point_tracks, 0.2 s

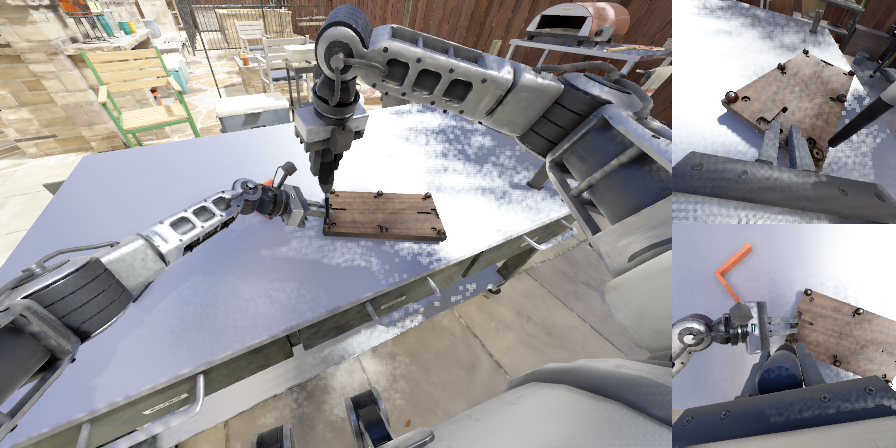R -23 -117 451, -16 48 87, 87 -35 35, 34. L -25 -35 599, 81 11 57, 37 65 -66, 14. Base. Head -18 45. Camera 439, 0 -71 -71
0: (332.4, 111.0, 0.347)
1: (311.6, 168.8, 0.442)
2: (335.4, 161.7, 0.461)
10: (283.1, 202.5, 0.530)
11: (327.8, 213.7, 0.588)
12: (323.4, 205.9, 0.610)
base: (0.000, 0.000, 0.000)
head: (-0.306, 0.784)

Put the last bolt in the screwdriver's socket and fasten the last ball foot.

0: (332.5, 113.3, 0.349)
1: (314.0, 169.7, 0.445)
2: (333.3, 163.9, 0.460)
10: (283.1, 202.5, 0.530)
11: (327.8, 213.7, 0.587)
12: (323.4, 206.0, 0.610)
